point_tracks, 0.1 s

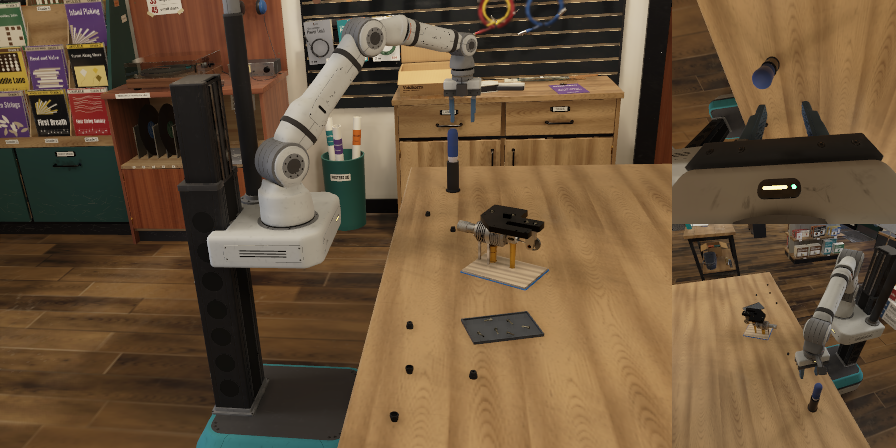R 395 -330 2082, 8 92 38, 97 2 -25, 50. Base. Camera 758, -7 -92 -38
0: (461.5, 78.4, 2.037)
1: (450.3, 117.3, 2.091)
2: (473.1, 116.9, 2.073)
base: (0.000, 0.000, 0.000)

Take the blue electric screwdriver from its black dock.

0: (453.9, 78.2, 2.067)
1: (443.0, 116.6, 2.120)
2: (465.5, 116.0, 2.105)
